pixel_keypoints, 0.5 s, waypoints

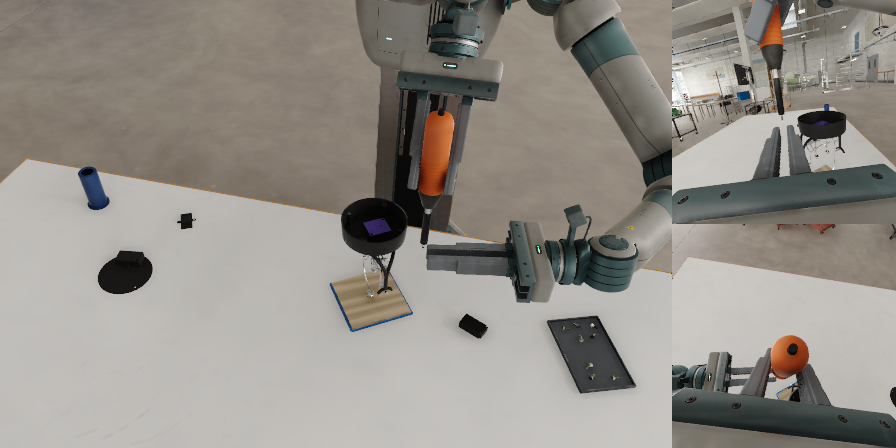R 128 -55 786, -14 98 15, -97 -17 19, 36. L 152 51 898, -100 -3 9, 8 -68 73, 12. Base. Camera 1626, -1 -73 -68

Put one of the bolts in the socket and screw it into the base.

R606286499608424500574417498 L670540510591524512592549509
